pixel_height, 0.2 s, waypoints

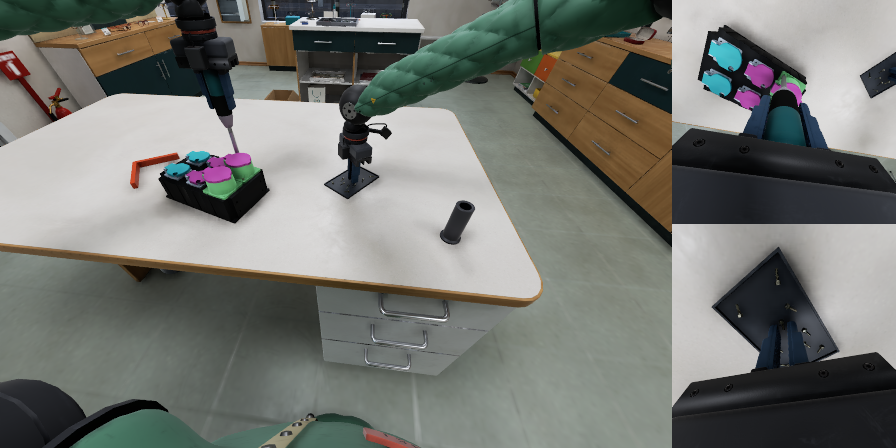R 53 437 621, 0 100 0, 41 0 -91, 11. L -265 216 599, 0 100 0, 99 0 -12, 36. Base. Camera 454, 0 72 70, 100 0 0

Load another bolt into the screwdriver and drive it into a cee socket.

R352177014 L221105232500500500495 B500500500
